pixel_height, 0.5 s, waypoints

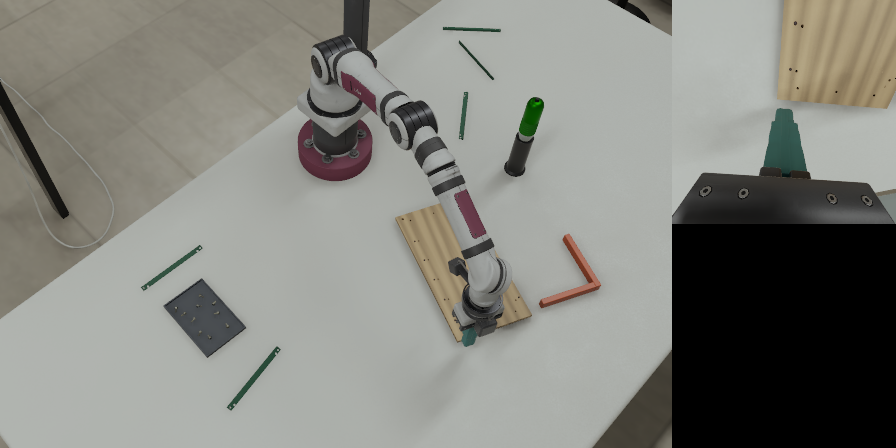R 256 1302 597, 1 100 -1, 94 0 35, 0. Camera 1345, 0 83 55, 100 0 0

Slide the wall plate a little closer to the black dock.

R468341035499500500500
